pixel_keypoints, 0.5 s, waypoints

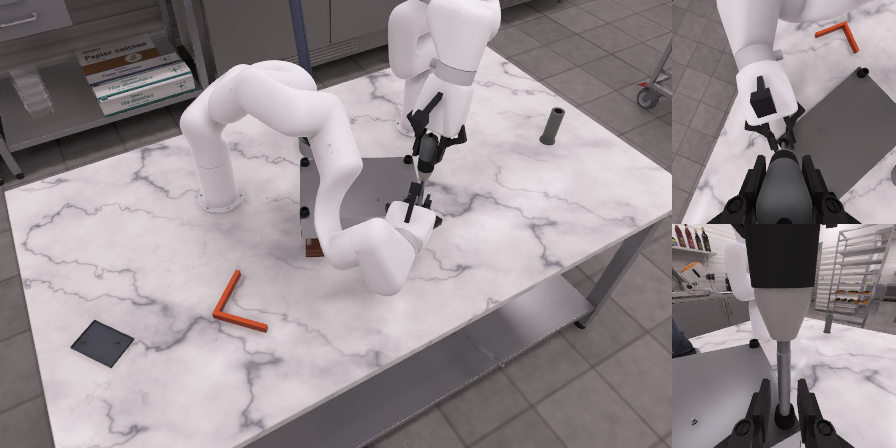R 186 -47 1178, 36 -57 74, 93 28 -24, 27. L 192 -156 1079, -21 82 53, -78 -47 41, 36. Camera 1049, 0 -66 -75

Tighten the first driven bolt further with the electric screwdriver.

R566517494569464495592475493 L610304500587383493596390507
